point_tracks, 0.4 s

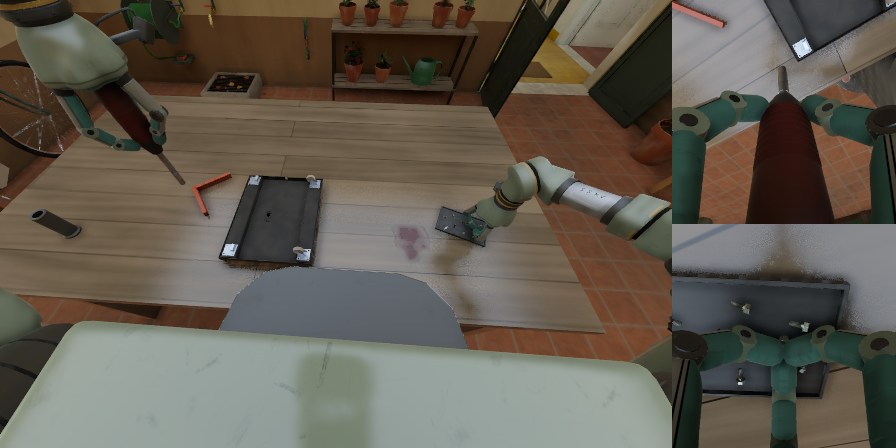R 435 23 702, 0 53 85, 60 68 -42, 0, tips 0 -9 130, 7 4 130, -6 4 129. L -315 -145 368, 0 53 85, 100 7 -5, 26, tips 0 22 145, 18 -10 145, -18 -10 144. Base. Camera 1367, 0 -53 -85
0: (497.2, 207.7, 0.600)
1: (470.9, 228.0, 0.707)
2: (476.4, 232.4, 0.698)
3: (0.000, -0.009, 0.130)
4: (0.007, 0.004, 0.130)
5: (-0.006, 0.004, 0.129)
10: (69.9, 47.9, 0.267)
11: (156.8, 135.8, 0.367)
12: (129.7, 134.4, 0.369)
13: (0.000, 0.022, 0.145)
14: (0.018, -0.010, 0.145)
15: (-0.018, -0.010, 0.144)
base: (0.000, 0.000, 0.000)

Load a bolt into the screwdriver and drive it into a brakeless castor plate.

0: (498.8, 206.6, 0.596)
1: (472.1, 227.1, 0.702)
2: (477.6, 231.6, 0.694)
3: (0.000, -0.007, 0.130)
4: (0.005, 0.003, 0.129)
5: (-0.006, 0.004, 0.130)
10: (69.0, 46.9, 0.266)
11: (152.1, 135.0, 0.367)
12: (133.6, 134.1, 0.368)
13: (0.002, -0.002, 0.133)
14: (-0.008, 0.010, 0.125)
15: (0.004, 0.001, 0.131)
